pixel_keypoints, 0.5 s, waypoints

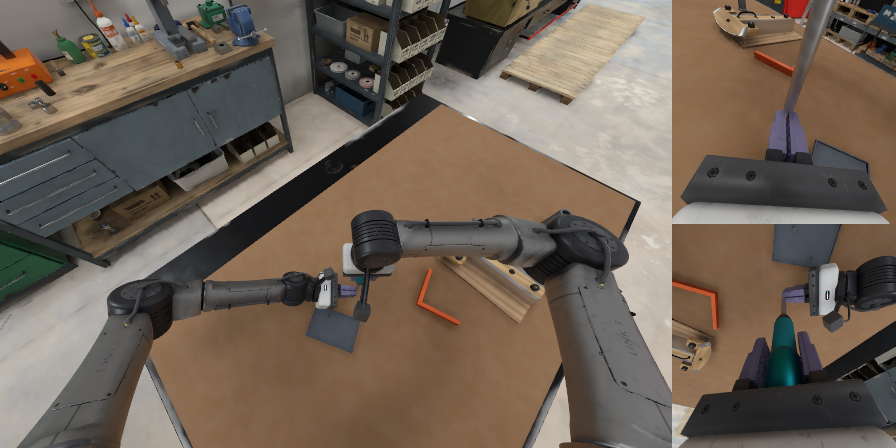R 61 107 510, 0 48 88, -100 0 -1, 34. L 46 205 678, 96 13 23, 0 86 -50, 2. Base. Head 0 60. Camera 765, 0 -50 -87

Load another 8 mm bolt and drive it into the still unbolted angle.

R532541514530570511521570511 L475596499514602501514596495 B500500500
